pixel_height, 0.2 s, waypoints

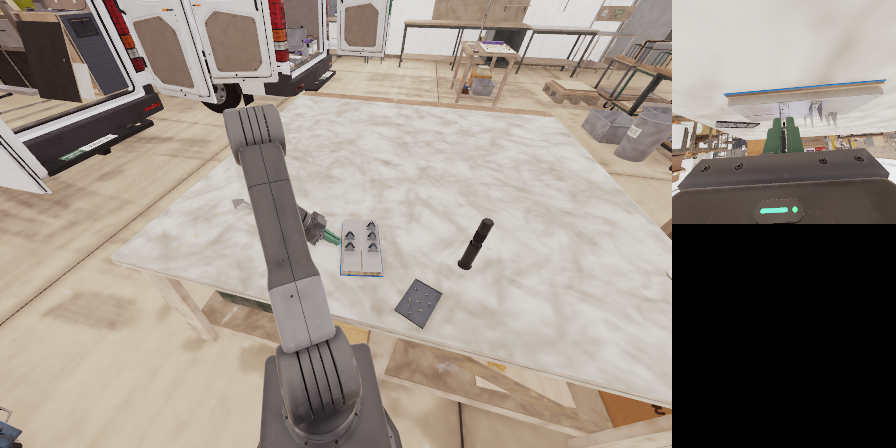R 2 667 628, 78 63 -4, 5 0 100, 6. Base. Camera 736, 0 68 73, 100 0 0

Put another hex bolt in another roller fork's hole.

R335240065500500498499 B500500500
